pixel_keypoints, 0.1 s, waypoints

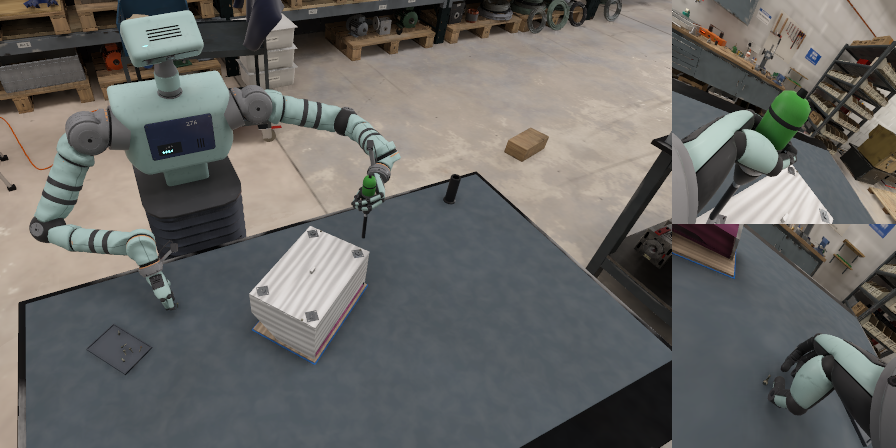R -482 236 1359, 13 67 73, 36 66 -66, 3, tips 15 28 90, 15 51 92, 5 36 62. L 53 -52 1199, -81 51 -29, -58 -63 52, 0, tips 12 -34 103, 17 -39 104, 4 -37 101. Base. Camera 1151, 5 -72 -69

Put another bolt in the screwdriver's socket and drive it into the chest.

R322587493334614498340624498t500499500i500500500m500500499 L554436500517466500521472500t506482493i498521487m500501499 B500499500
